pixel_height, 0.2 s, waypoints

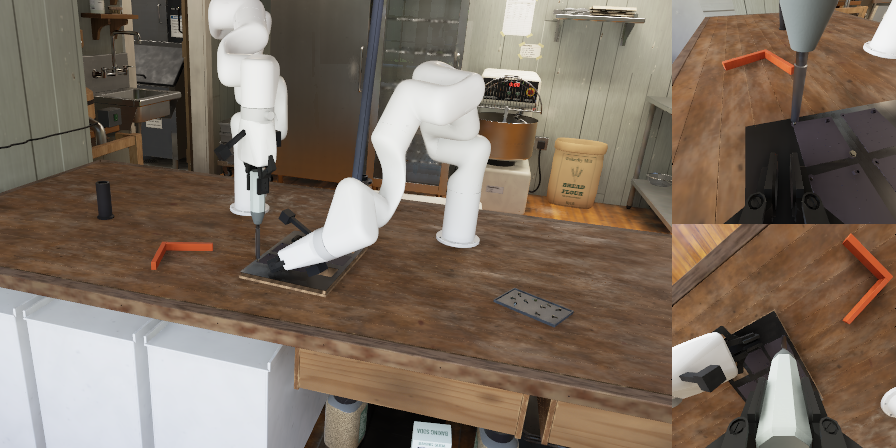R -165 381 1289, 1 100 0, -66 0 75, 34. L -105 562 1232, -70 54 46, 55 0 84, 12. Camera 604, 2 35 94, 100 -5 0

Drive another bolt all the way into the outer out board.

R257180226500500500466 L279263038500500500499
